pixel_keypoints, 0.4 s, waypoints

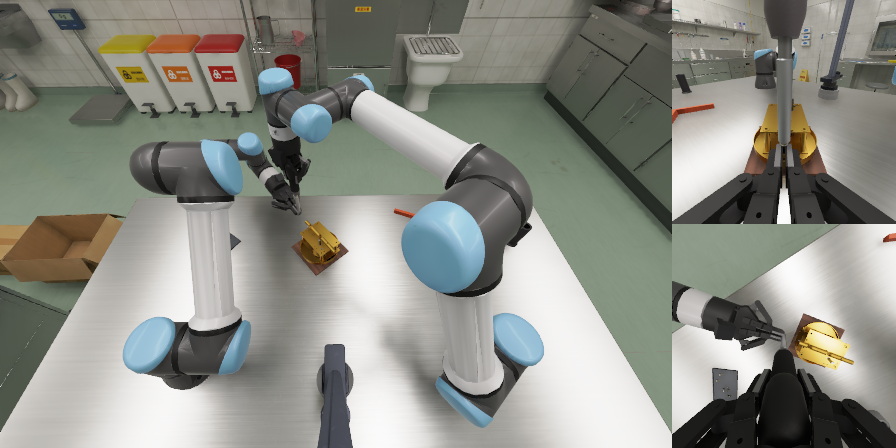R -134 -152 809, 0 58 81, 88 39 -28, 35. L -149 -56 973, 63 73 -28, -77 52 -38, 3. Camera 856, 0 -60 -80

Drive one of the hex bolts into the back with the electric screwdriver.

R449377500451422501461431500 L441443500458477502461475497
